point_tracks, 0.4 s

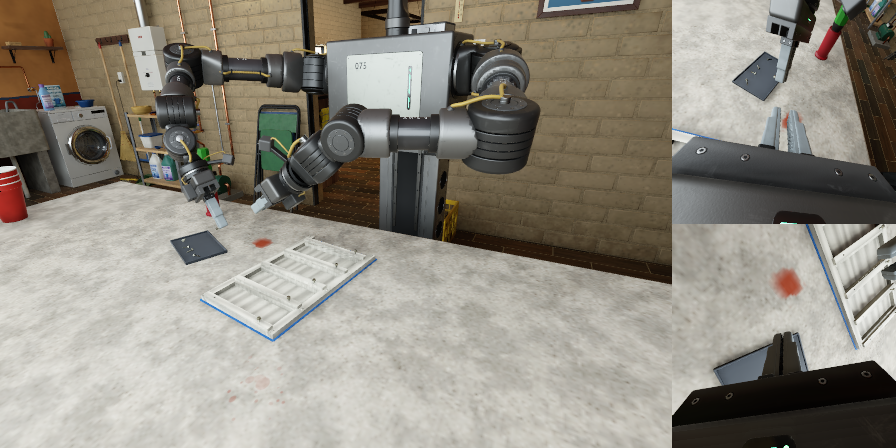R -278 -3 865, 44 90 9, 46 -14 -88, 2. L -166 -40 783, -65 39 65, 54 -36 76, 11. Base. Camera 388, -3 -92 -40
0: (197.5, 176.9, 0.855)
1: (219.9, 222.4, 0.875)
2: (221.5, 221.1, 0.855)
10: (290.9, 178.9, 0.705)
11: (264.5, 202.6, 0.795)
12: (254.6, 207.1, 0.771)
base: (0.000, 0.000, 0.000)

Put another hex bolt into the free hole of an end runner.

0: (204.2, 177.0, 0.859)
1: (227.9, 221.0, 0.860)
2: (233.5, 216.7, 0.852)
10: (286.7, 180.0, 0.734)
11: (261.1, 200.9, 0.824)
12: (251.2, 205.0, 0.801)
